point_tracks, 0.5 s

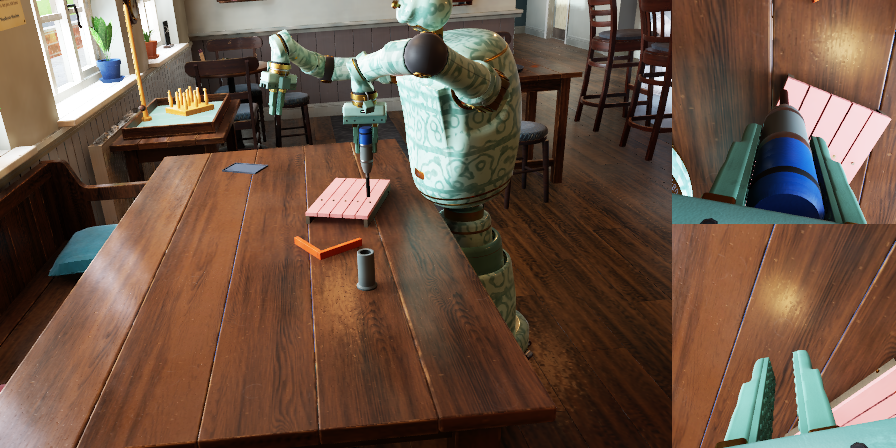R -196 -367 1951, -14 94 33, 77 -11 63, 16. L 82 -205 1624, 6 91 41, -99 0 15, 35. Base. Camera 683, -6 -92 -39
0: (278.6, 72.5, 1.911)
1: (270.1, 110.0, 1.939)
2: (279.3, 110.1, 1.962)
10: (363.5, 103.2, 1.575)
11: (355.3, 147.4, 1.628)
12: (375.5, 147.0, 1.620)
base: (0.000, 0.000, 0.000)

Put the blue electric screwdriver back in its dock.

0: (278.6, 72.5, 1.912)
1: (270.1, 110.0, 1.940)
2: (279.3, 110.1, 1.962)
10: (361.9, 109.4, 1.464)
11: (355.4, 157.3, 1.511)
12: (373.0, 155.9, 1.512)
